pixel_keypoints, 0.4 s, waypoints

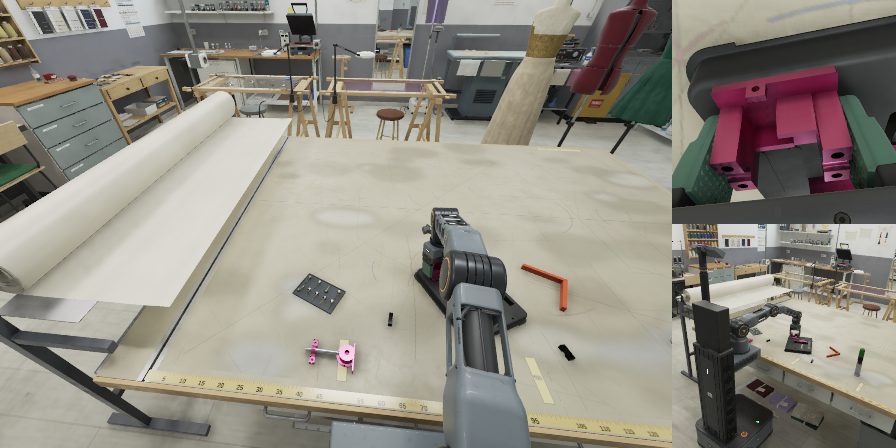R 341 149 900, 7 87 49, 93 -23 27, 70. Base. Camera 1502, 0 -77 -64

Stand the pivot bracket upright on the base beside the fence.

R603519502590569502610559500 B500500501
